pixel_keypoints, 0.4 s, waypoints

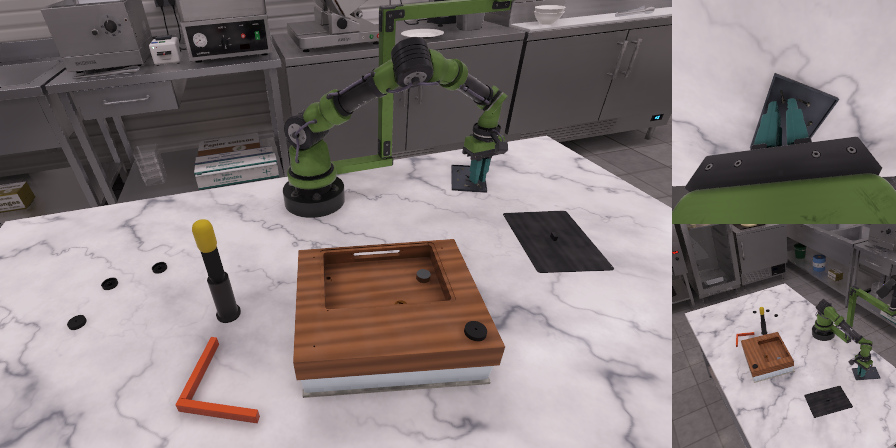R 401 -133 1120, 5 80 60, -95 23 -23, 13. Camera 592, -5 -81 -58

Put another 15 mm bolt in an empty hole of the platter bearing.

R647373503
